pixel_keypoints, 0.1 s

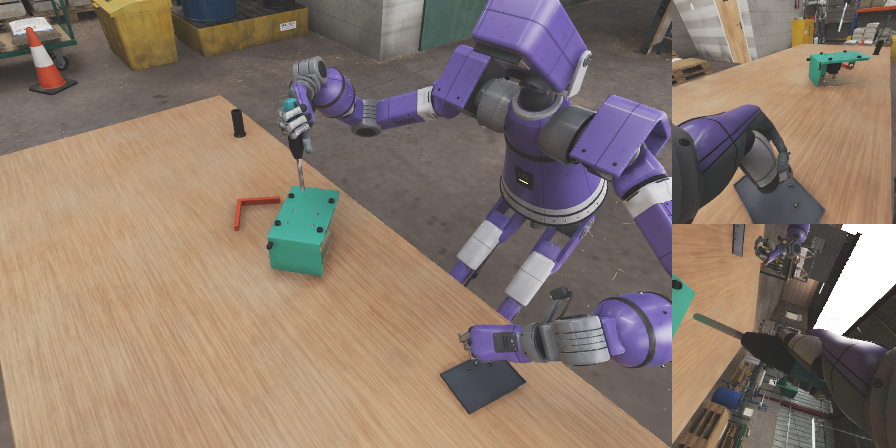R -136 -194 976, -72 64 -27, 62 43 -66, 0, tips 64 96 79, 21 35 81, 5 31 73, -11 24 54. L 285 235 882, 3 35 94, 100 1 -3, 0, tips 18 -38 106, 19 -52 107, 6 -44 69, -10 -41 61. Base. Camera 845, 0 -76 -65

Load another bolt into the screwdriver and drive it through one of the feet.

R479328485438373480443376480t500499501i501500494m500500493r500503497 L643654491628655497618655496t500499500i500501500m500501500r500500500
